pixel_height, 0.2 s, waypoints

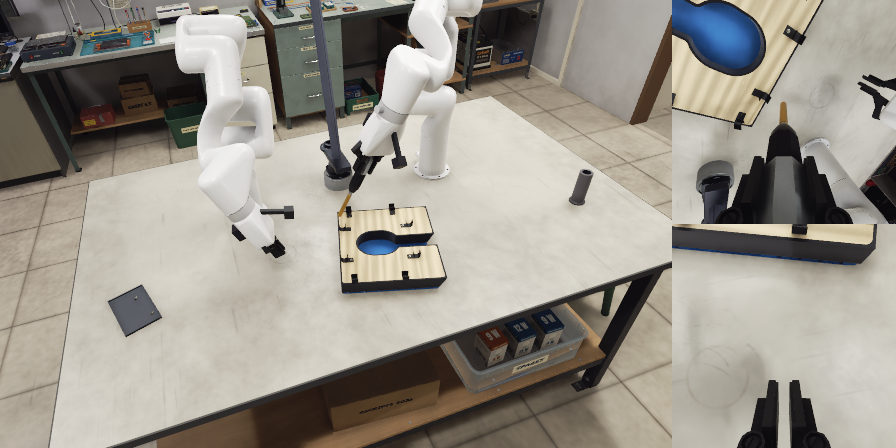R -206 817 893, 42 91 7, 14 1 -99, 8. L 39 638 1000, -41 91 4, -78 -33 -53, 29. Camera 923, -4 64 77, 100 6 0

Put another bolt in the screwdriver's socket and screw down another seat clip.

R275247106499500499501 L382151283495517470472
